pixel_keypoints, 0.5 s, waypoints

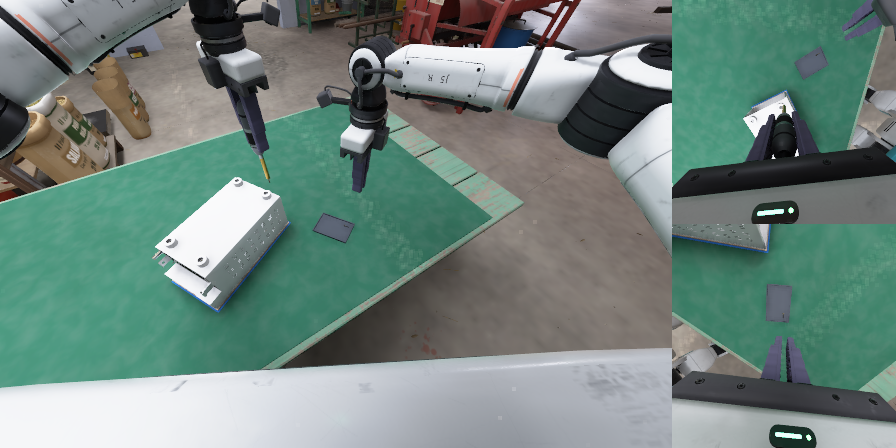R 58 -99 562, 0 59 81, 47 -71 52, 9. L -170 -179 485, 1 58 81, 70 58 -42, 30. Base. Camera 592, 0 -58 -81

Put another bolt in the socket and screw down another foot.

R504376502500445497505432506 L369290474399386492394380465 B500500465
